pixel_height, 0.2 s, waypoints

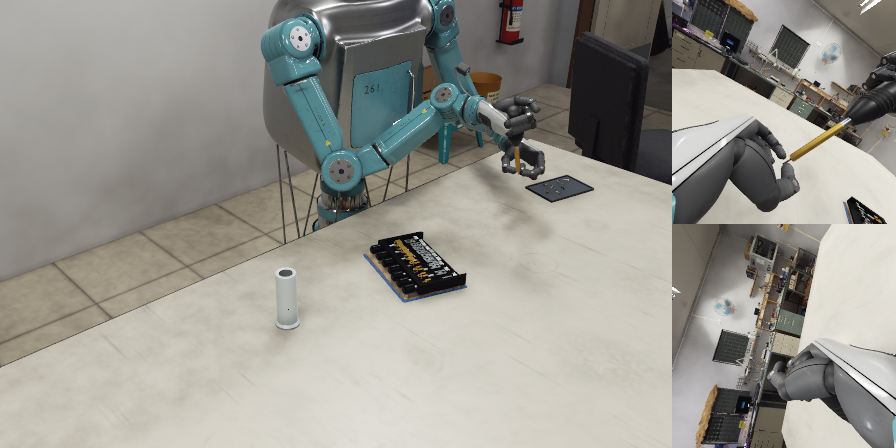R 427 508 1418, 94 -30 -15, -2 39 -92, 0, tips 36 63 103, 20 34 73, 5 33 72. L 414 697 1503, -47 30 -83, -87 0 49, 3, tips 18 -34 107, 18 -60 108, 6 -44 71. Base. Camera 823, 0 48 88, 100 0 0

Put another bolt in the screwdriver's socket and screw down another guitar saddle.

R543108316500500500500t498503499i502510484m500511485 L517177120500500500499t500500500i500500500m500500502
